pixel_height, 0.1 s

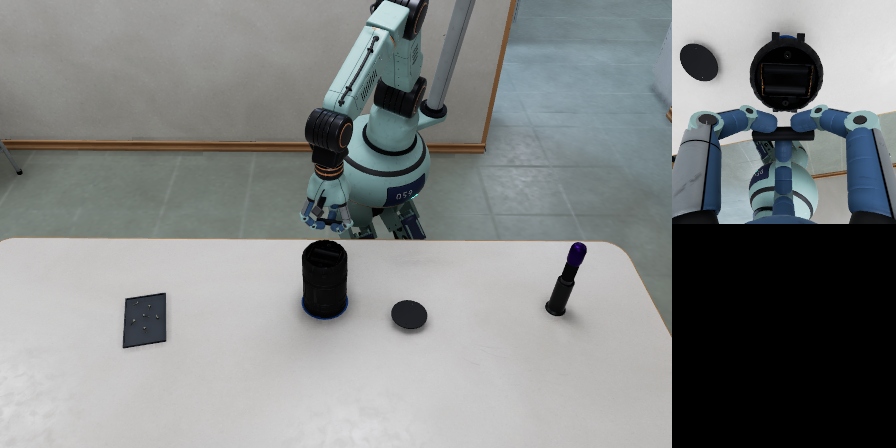R -5 882 984, 0 100 0, -72 0 70, 18, tips 0 -16 132, 15 8 133, -16 8 133. Base. Camera 1109, 1 66 75, 100 -1 0

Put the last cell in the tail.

R327226227500504500485t500502499i499500499m504497498 B500500500
